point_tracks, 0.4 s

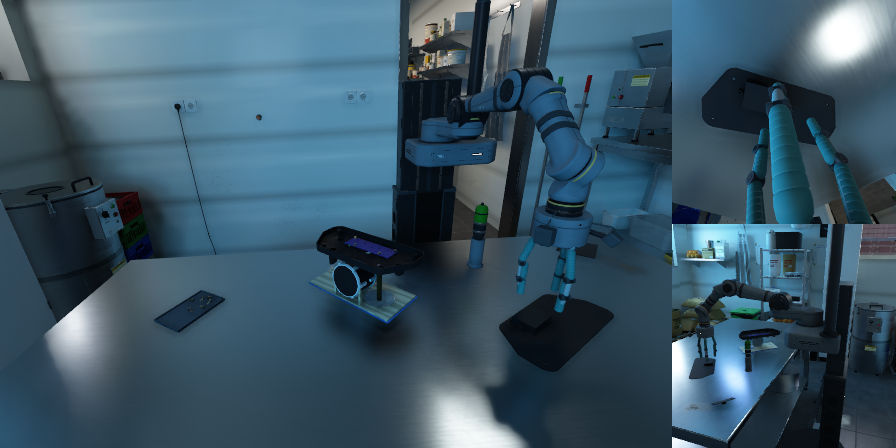R 477 159 736, 5 92 38, -6 -37 93, 80. Base. Camera 512, -5 -93 -37
0: (554.5, 245.2, 0.691)
1: (559.1, 305.7, 0.690)
2: (530.3, 280.6, 0.782)
base: (0.000, 0.000, 0.000)

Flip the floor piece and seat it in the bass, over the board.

0: (554.1, 247.3, 0.693)
1: (559.2, 308.0, 0.691)
2: (529.6, 282.1, 0.786)
